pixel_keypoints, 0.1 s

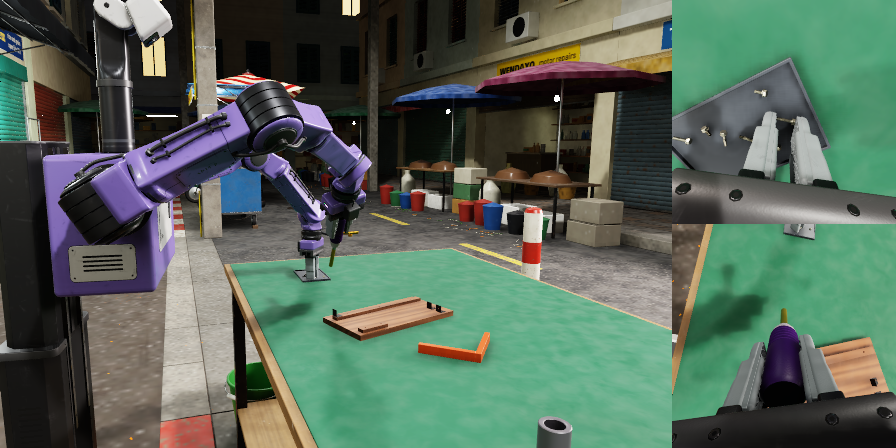R 5 12 1260, -12 66 74, 83 -34 44, 32. L -79 170 1712, 0 99 15, -35 14 -93, 18. Base. Camera 1203, 0 -99 -15

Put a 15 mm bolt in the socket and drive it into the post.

R507455500494510502507502498 L475522499473576502477573496 B500500500
